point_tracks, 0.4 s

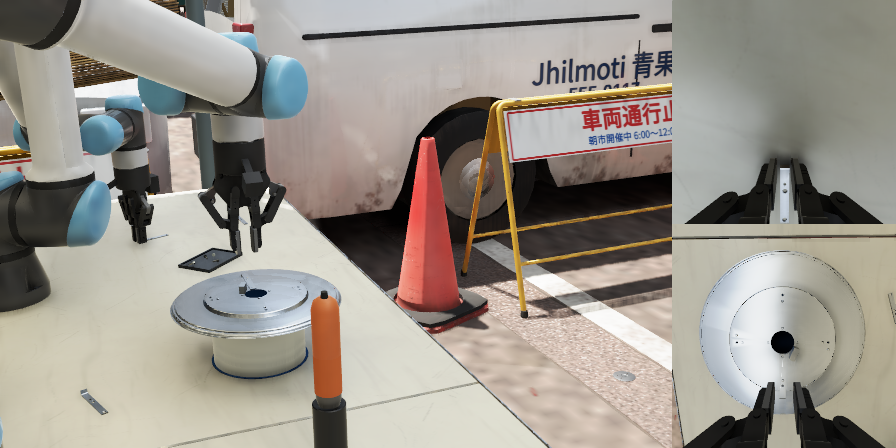R -136 18 1218, 4 96 28, -95 12 -28, 19. L -435 16 1787, 4 95 31, -63 -21 74, 15. Camera 557, -4 -95 -30
0: (238.7, 156.9, 1.184)
1: (257.1, 233.5, 1.224)
2: (231.7, 236.8, 1.213)
10: (131.5, 177.4, 1.750)
11: (134.3, 228.3, 1.800)
12: (141.4, 231.8, 1.774)

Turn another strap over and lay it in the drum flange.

0: (238.7, 156.8, 1.184)
1: (257.1, 233.5, 1.224)
2: (231.7, 236.8, 1.213)
10: (131.4, 177.5, 1.751)
11: (135.0, 228.7, 1.798)
12: (140.5, 231.4, 1.778)
